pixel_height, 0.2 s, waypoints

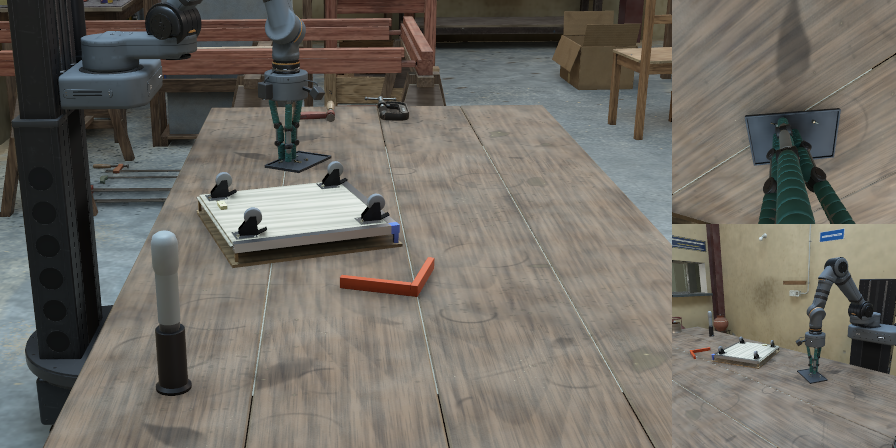R -119 628 2305, -1 100 0, -17 -1 99, 15. Base. Camera 649, 0 33 94, 100 1 0

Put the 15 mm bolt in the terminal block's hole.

R287156016500501500500 B500500500
